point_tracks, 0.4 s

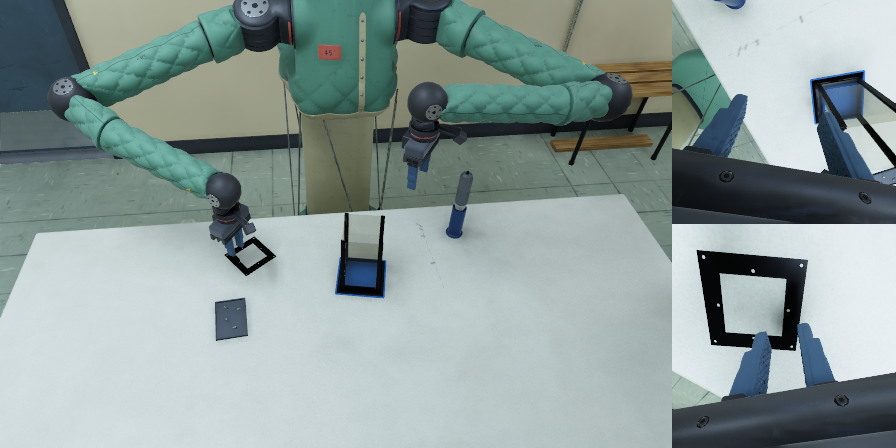R -273 63 1418, 0 69 72, -49 63 -60, 27. L 203 -120 1294, 1 71 71, -49 62 -61, 67. Base. Camera 1114, -1 -70 -72
0: (227.7, 215.2, 1.331)
1: (239.6, 240.6, 1.432)
2: (229.2, 251.8, 1.404)
10: (422.2, 134.5, 1.209)
11: (410.0, 184.6, 1.267)
12: (423.7, 164.8, 1.320)
base: (0.000, 0.000, 0.000)

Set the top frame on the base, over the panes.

0: (228.0, 221.3, 1.348)
1: (240.9, 247.7, 1.444)
2: (228.5, 255.6, 1.425)
10: (454.2, 126.4, 1.235)
11: (436.2, 175.0, 1.295)
12: (457.2, 157.6, 1.344)
